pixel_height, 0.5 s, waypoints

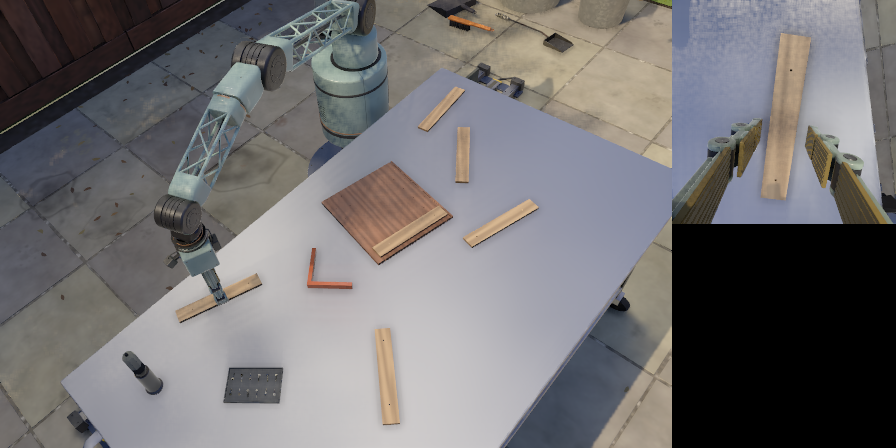R -487 1352 874, 1 100 1, -44 0 90, 64. Base. Camera 1404, -8 78 62, 99 10 0

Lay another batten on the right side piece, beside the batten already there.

R217292029499500501500 B500500500
